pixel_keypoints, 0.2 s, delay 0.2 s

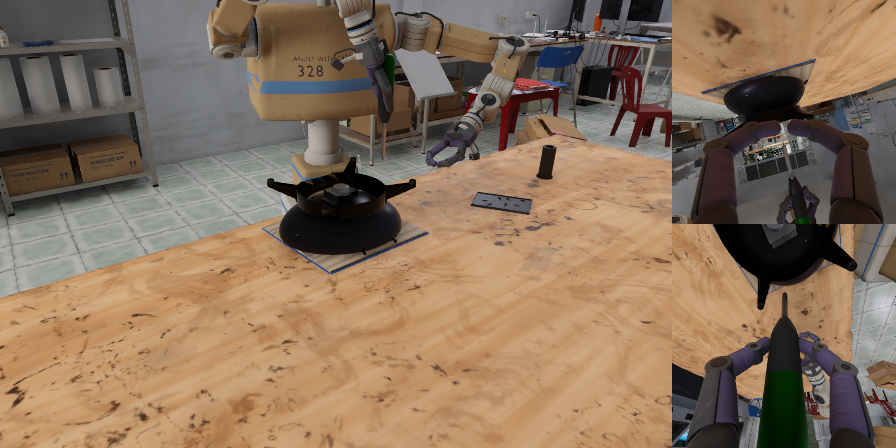R 113 -270 1135, 35 81 47, -20 -43 88, 26, tips 0 -21 146, 0 21 146. L 250 -146 1279, -64 70 -31, 56 15 -82, 6, tips 0 12 130, 0 -11 130. Base. Camera 542, 0 -90 -43

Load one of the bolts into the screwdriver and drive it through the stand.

R528249478547333475546327465t500527488i500461478 L652360482636424506628422514t500500500i500501500 B500500500
